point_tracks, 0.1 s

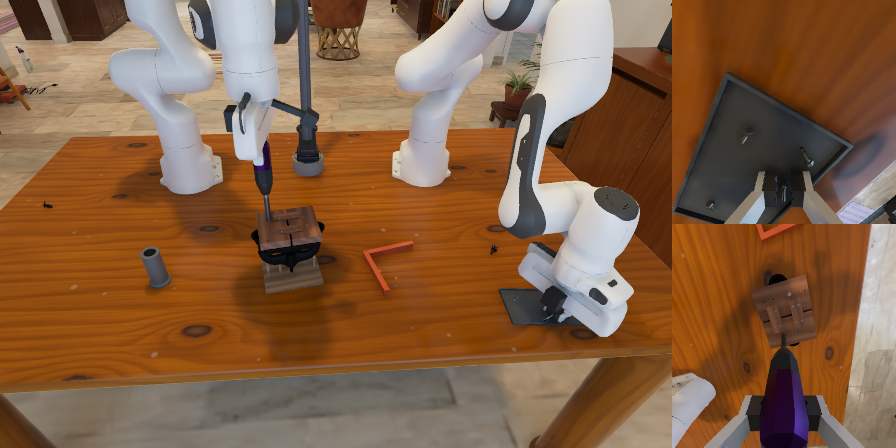R -139 -134 728, -1 78 63, -3 63 -78, 32. L 458 182 822, -1 78 63, 51 54 -67, 11. Camera 669, 1 -78 -63
0: (251.9, 85.5, 0.653)
1: (262.4, 143.7, 0.749)
2: (257.3, 157.4, 0.708)
10: (577.0, 269.6, 0.747)
11: (561.1, 315.3, 0.812)
12: (548.0, 305.0, 0.833)

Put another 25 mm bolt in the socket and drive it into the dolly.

0: (251.9, 87.1, 0.655)
1: (262.1, 146.2, 0.747)
2: (257.9, 157.5, 0.713)
